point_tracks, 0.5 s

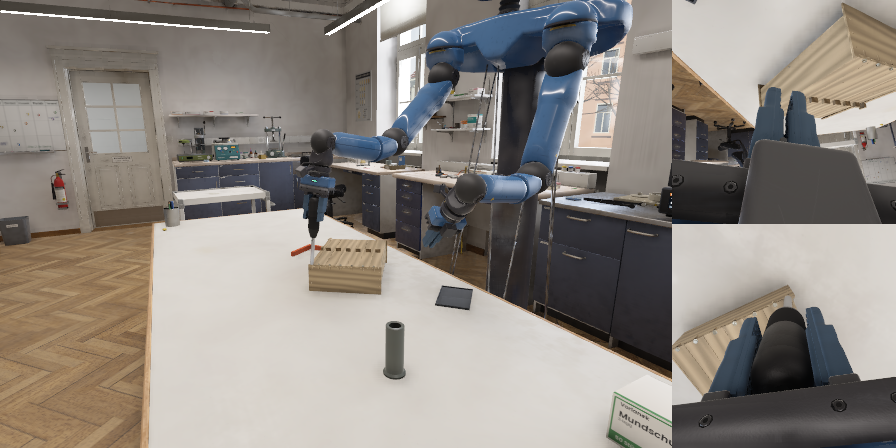R -69 -24 1199, -14 98 16, -91 -19 36, 36. L 271 51 1147, -29 63 72, -95 -15 -26, 7. Base. Camera 501, -2 -97 -23
0: (317.6, 175.8, 1.180)
1: (320.8, 216.8, 1.188)
2: (304.2, 213.5, 1.209)
10: (448.7, 213.8, 1.061)
11: (423.8, 239.8, 1.144)
12: (432.2, 241.1, 1.151)
base: (0.000, 0.000, 0.000)

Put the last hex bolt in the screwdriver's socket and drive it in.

0: (330.6, 181.4, 1.140)
1: (326.9, 222.4, 1.169)
2: (312.8, 216.6, 1.183)
10: (466.1, 172.4, 1.047)
11: (434.3, 204.2, 1.101)
12: (442.8, 209.5, 1.103)
